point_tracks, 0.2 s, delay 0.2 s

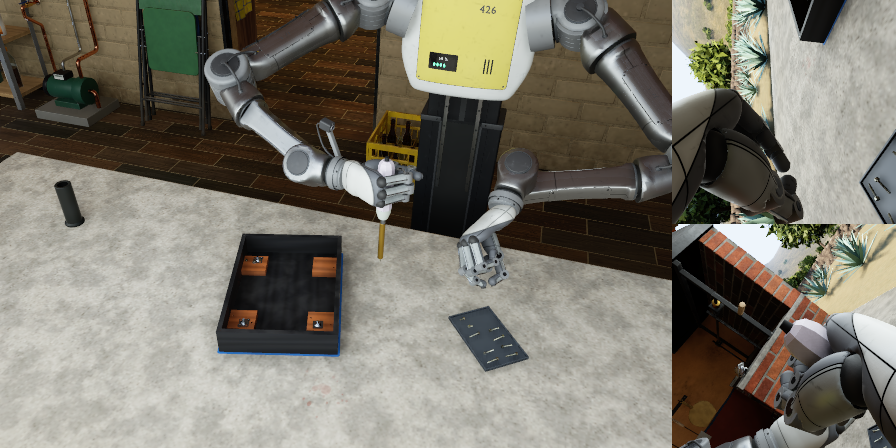R 159 -91 1041, 99 -11 9, 14 56 -82, 0, tips 23 65 114, 22 44 70, 6 44 69, -10 40 64. L 285 114 1062, 18 97 -16, 94 -13 30, 0, tips 18 -40 122, 19 -61 124, 7 -47 80, -11 -43 71. Base. Camera 863, 0 -81 -59
0: (357.1, 180.4, 1.029)
1: (420.3, 170.8, 1.049)
2: (423.2, 176.2, 1.032)
3: (0.023, 0.065, 0.114)
4: (0.022, 0.044, 0.070)
5: (0.006, 0.044, 0.069)
6: (-0.010, 0.040, 0.064)
10: (473.5, 221.9, 1.080)
11: (492.4, 283.4, 1.065)
12: (483.2, 285.2, 1.059)
13: (0.018, -0.040, 0.122)
14: (0.019, -0.061, 0.124)
15: (0.007, -0.047, 0.080)
16: (-0.011, -0.043, 0.071)
base: (0.000, 0.000, 0.000)

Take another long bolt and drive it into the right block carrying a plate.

0: (306.3, 173.7, 1.090)
1: (369.1, 171.4, 1.089)
2: (368.9, 176.5, 1.073)
3: (0.024, 0.069, 0.112)
4: (0.022, 0.050, 0.063)
5: (0.005, 0.050, 0.064)
6: (-0.012, 0.047, 0.057)
10: (498.4, 244.3, 1.021)
11: (514.8, 301.5, 1.057)
12: (508.5, 306.6, 1.044)
13: (0.018, -0.038, 0.122)
14: (0.018, -0.063, 0.124)
16: (-0.011, -0.043, 0.072)
